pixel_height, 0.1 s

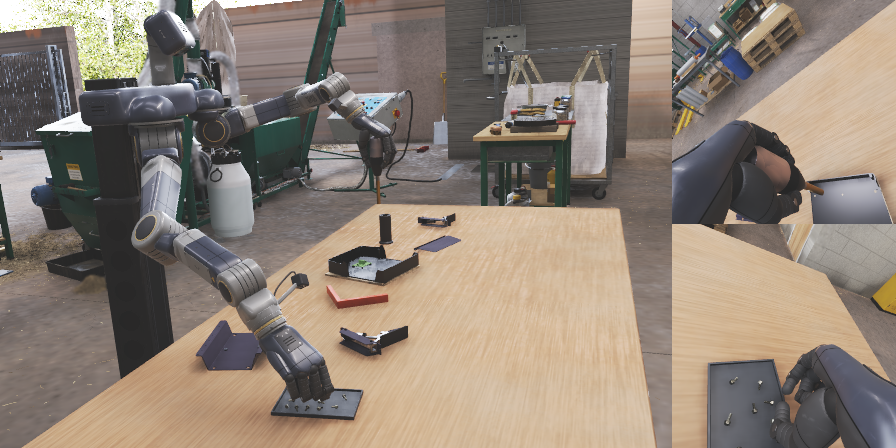R -71 551 1014, 14 98 13, 66 0 -75, 2, tips 17 34 106, 18 59 108, 7 43 74, -9 40 66, -21 39 60. L 97 257 1753, 0 100 1, -96 0 28, 27, tips 15 -25 124, 24 -66 125, 6 -67 125, -10 -43 56, -22 -42 51. Base. Camera 580, -1 23 97, 100 6 0

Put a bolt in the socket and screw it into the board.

R316401019500499500499t500500500i500500500m500500500r500500499l500500500 L376162324500500500485t502482495i499510498m500509497r500500500l500500500 B500500500
